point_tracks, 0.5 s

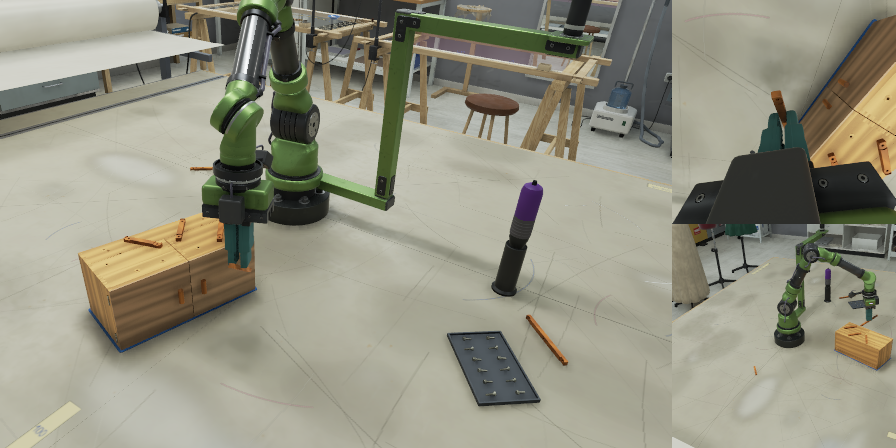R -149 50 784, -7 89 44, -99 -11 6, 8. Camera 1348, 6 -86 -51
0: (237.4, 183.4, 0.730)
1: (247.7, 256.5, 0.783)
2: (229.8, 254.5, 0.784)

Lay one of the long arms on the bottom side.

0: (202.6, 182.5, 0.704)
1: (223.2, 251.8, 0.770)
2: (212.2, 245.4, 0.783)
